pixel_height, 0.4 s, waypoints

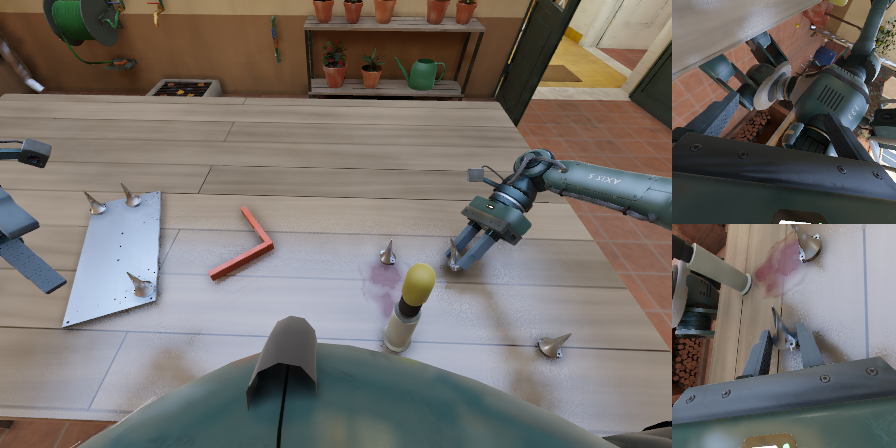R 233 461 321, -63 61 -49, -20 48 85, 32. L -296 237 168, 77 42 -49, 45 -89 -6, 110. Base. Camera 494, 0 75 66, 100 0 0

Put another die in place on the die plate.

R456260021539480544493 L034255257
